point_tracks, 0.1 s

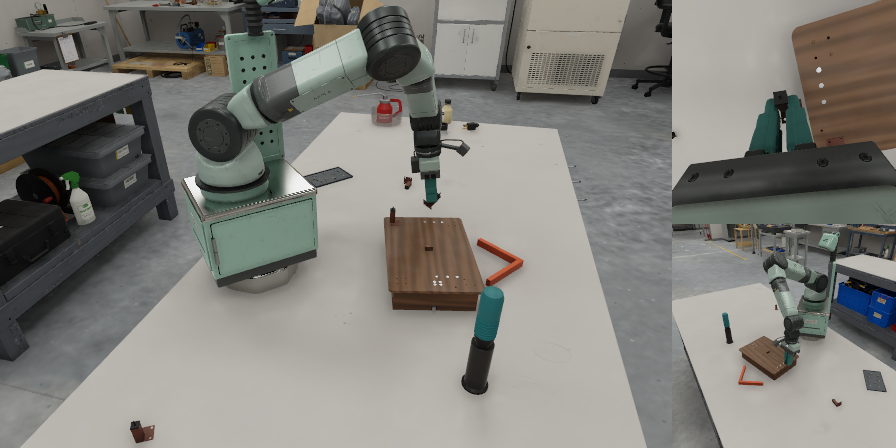R 257 -76 1229, 16 85 50, -13 52 -84, 12. Camera 697, -2 -85 -52
0: (427.6, 153.5, 1.169)
1: (430.2, 192.1, 1.242)
2: (430.7, 197.7, 1.215)

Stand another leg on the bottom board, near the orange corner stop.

0: (424.6, 155.2, 1.151)
1: (437.8, 192.3, 1.217)
2: (438.7, 197.2, 1.193)
